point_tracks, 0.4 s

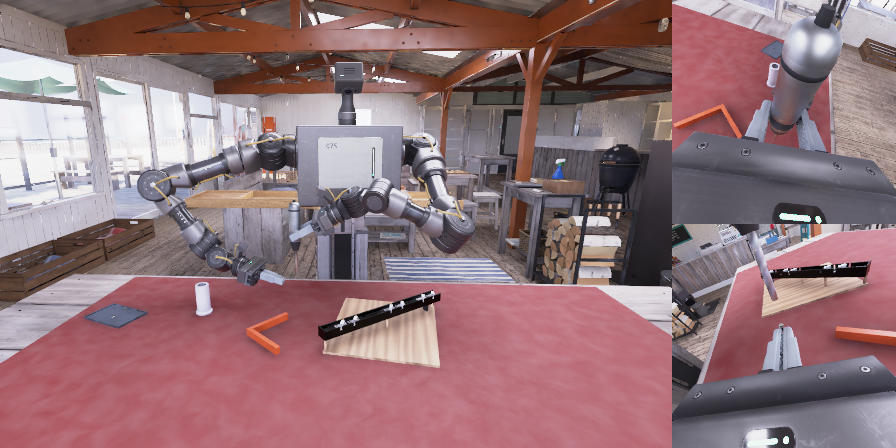R -174 176 1153, 94 29 -16, -25 29 -92, 2. L -124 33 1105, -88 47 9, -2 -24 97, 35. Base. Camera 527, 0 -97 -24
0: (244.7, 267.1, 1.172)
1: (280.6, 277.6, 1.163)
2: (278.0, 280.6, 1.143)
10: (328.9, 215.2, 1.094)
11: (294.5, 231.5, 1.132)
12: (293.0, 236.5, 1.078)
base: (0.000, 0.000, 0.000)

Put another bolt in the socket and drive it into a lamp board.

0: (256.8, 269.9, 1.166)
1: (293.1, 280.2, 1.156)
2: (290.9, 282.6, 1.137)
10: (329.0, 218.1, 1.097)
11: (294.2, 235.7, 1.118)
12: (293.7, 237.6, 1.098)
